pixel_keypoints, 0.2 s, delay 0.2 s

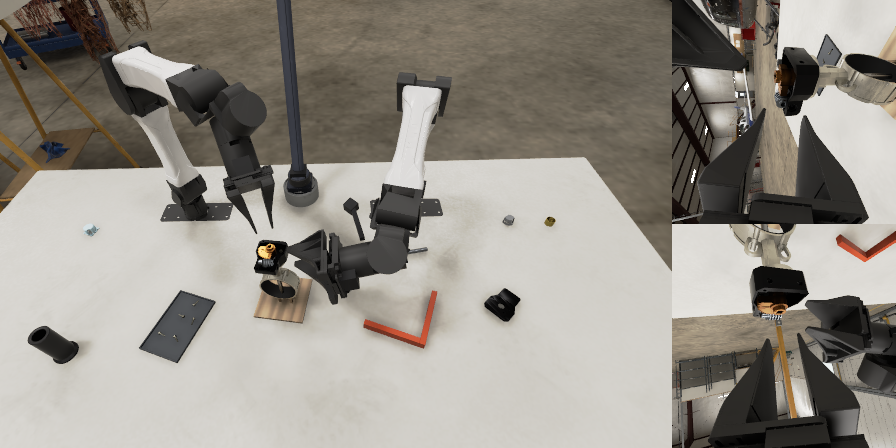R -136 3 646, 32 95 5, 92 -32 21, 28. L -73 59 648, -96 22 18, 28 72 63, 37. Camera 717, -3 -66 -75

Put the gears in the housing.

R401412471416510479436499478 L522526500465561500454530500
